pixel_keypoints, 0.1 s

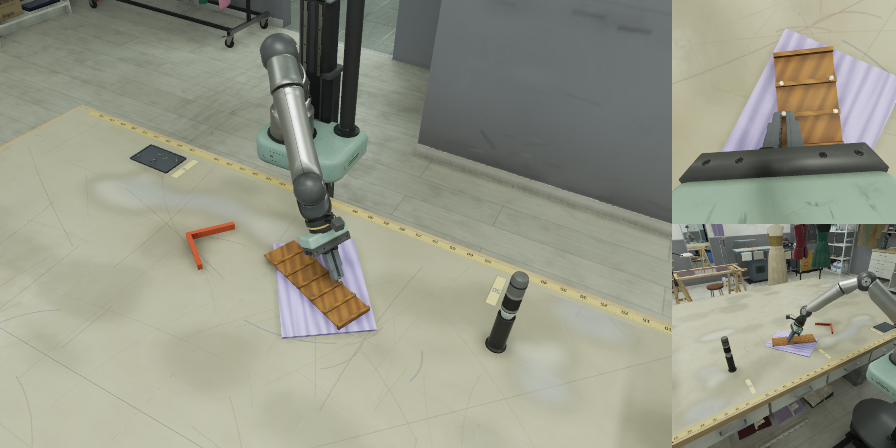R 2 122 1381, 28 91 29, -77 40 -50, 6. Base. Camera 1030, 5 -76 -65

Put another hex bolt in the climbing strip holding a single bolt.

R486507502503571501497576503
